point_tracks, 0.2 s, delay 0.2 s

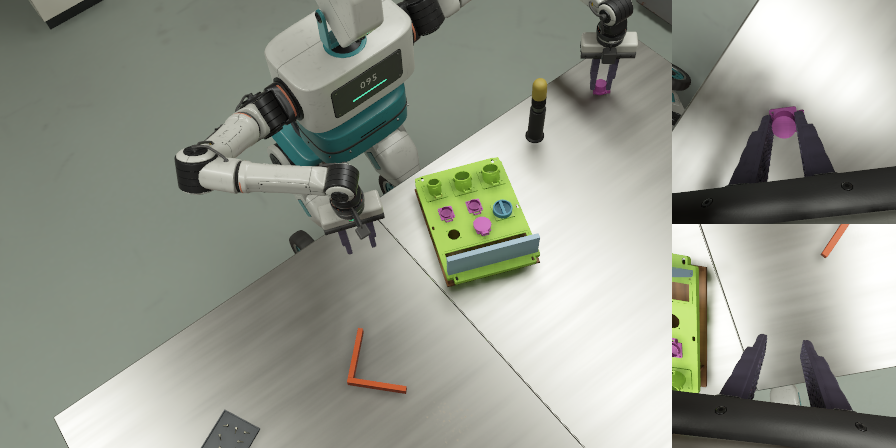R 54 44 1728, 17 48 86, -96 28 3, 43. L 692 -367 2035, 15 52 84, 98 3 -20, 28. Base. Camera 1663, -14 -52 -85
0: (351.5, 216.4, 1.625)
1: (373.1, 239.0, 1.727)
2: (345.8, 247.0, 1.729)
10: (606.2, 50.4, 1.934)
11: (609.3, 82.8, 2.030)
12: (590.2, 82.8, 2.040)
base: (0.000, 0.000, 0.000)

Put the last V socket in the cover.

0: (375.8, 214.9, 1.620)
1: (408.3, 221.2, 1.717)
2: (381.3, 235.8, 1.735)
10: (606.9, 47.5, 1.880)
11: (601.0, 86.8, 1.971)
12: (586.4, 84.6, 1.975)
